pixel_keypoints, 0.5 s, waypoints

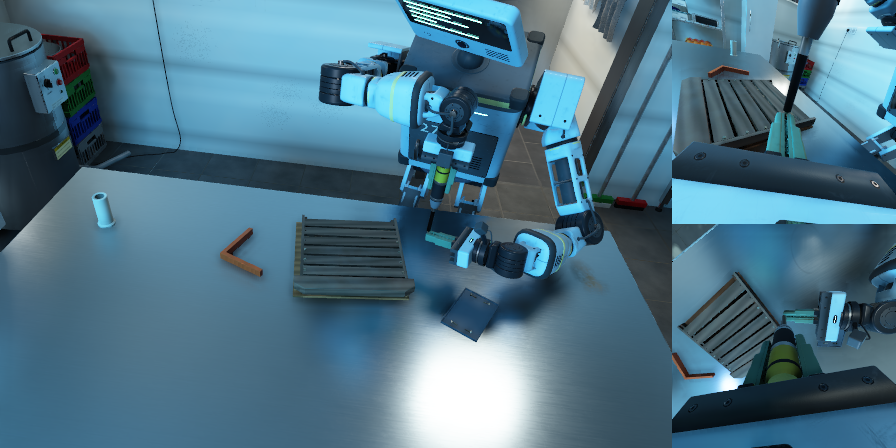R 252 -94 1209, -7 77 63, 93 28 -24, 32. L 250 33 1305, -84 -27 48, 54 -50 68, 2. Base. Camera 937, 7 -78 -63

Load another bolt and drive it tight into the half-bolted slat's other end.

R612380502594442500608447503 L638537500596513502592521498 B500500500
